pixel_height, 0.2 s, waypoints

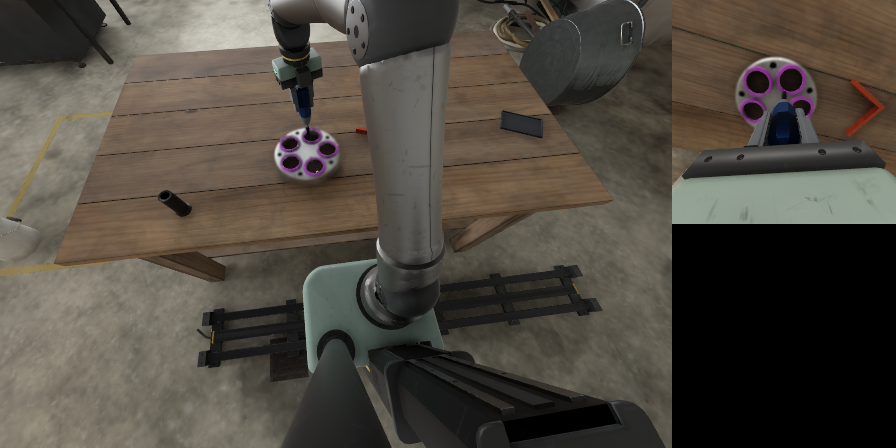R -93 446 571, 0 100 0, 89 -1 46, 33. Base. Camera 631, 0 92 40, 100 0 0

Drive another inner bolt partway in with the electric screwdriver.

R303104181500500500490 B500500500
